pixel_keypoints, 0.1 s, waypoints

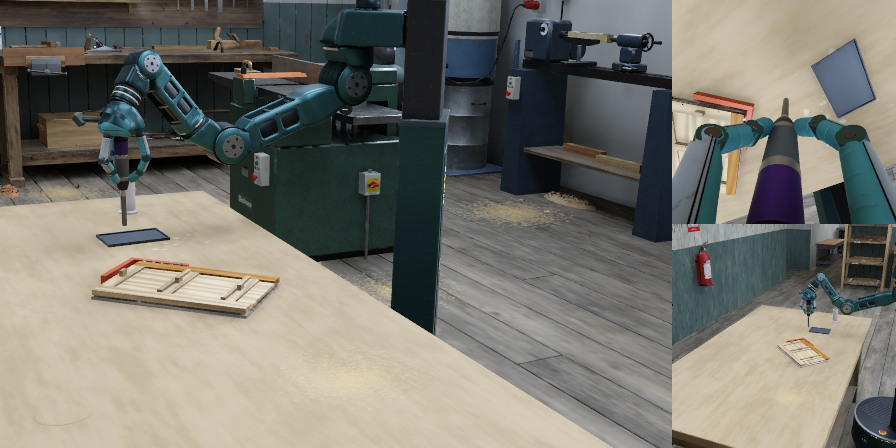R -459 -103 1944, -3 96 26, 52 -21 83, 23, tips 0 -21 151, 17 10 151, -16 9 150. Base. Camera 593, 3 -97 -26

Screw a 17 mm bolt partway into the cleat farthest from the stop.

R298357470296444473304440468t501524487i475480481m523486484
